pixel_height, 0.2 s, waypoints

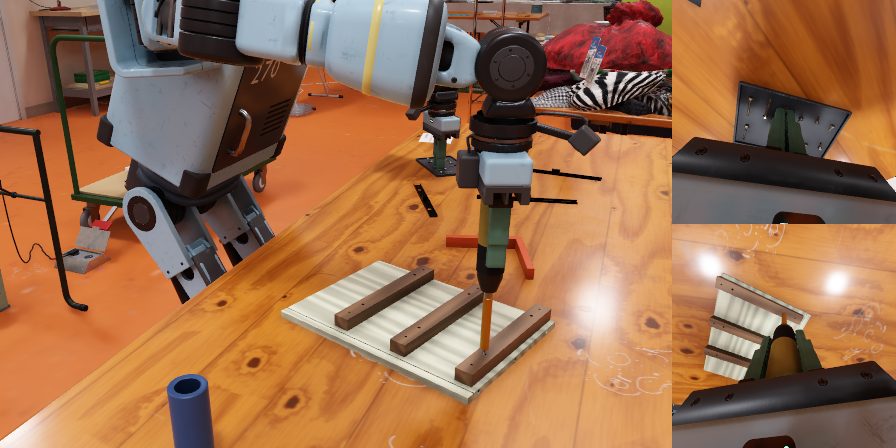R 174 304 681, 0 100 0, -7 0 -100, 32. L 246 456 1540, 0 100 0, -28 0 96, 2. Base. Camera 471, -1 37 93, 100 2 0

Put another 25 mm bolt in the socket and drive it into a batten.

R491254159500500500468 L438162015500500500499 B500500500
